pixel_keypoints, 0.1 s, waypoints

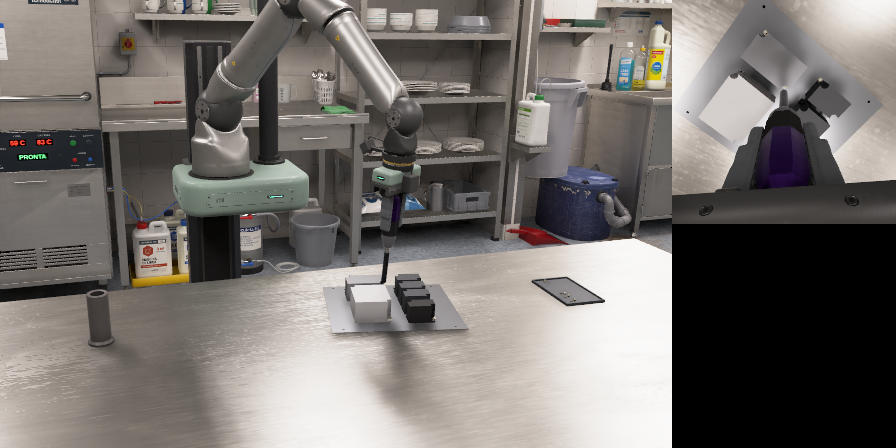R 115 -3 1436, -8 94 34, 63 -21 74, 31. Base. Camera 595, 2 -96 -29

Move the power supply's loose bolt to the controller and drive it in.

R552401501540487505551481499 B500500500
